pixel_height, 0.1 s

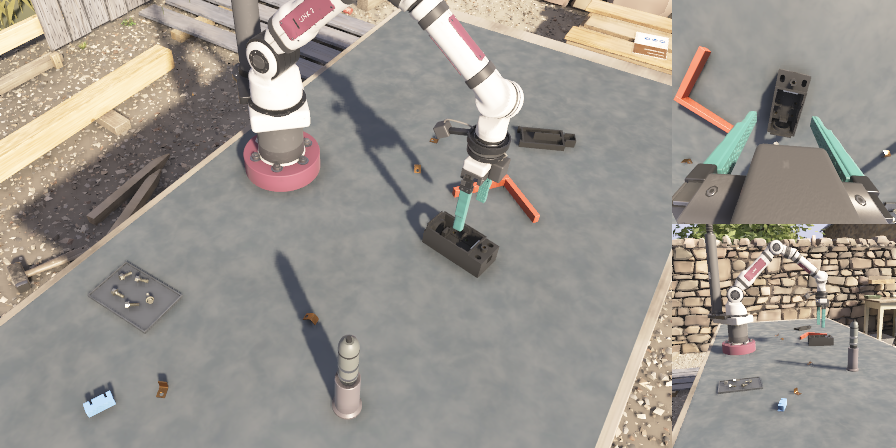R 249 766 753, -1 100 0, -60 0 -80, 80. Camera 880, 0 73 68, 100 0 0

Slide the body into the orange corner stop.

R468221087499512499500
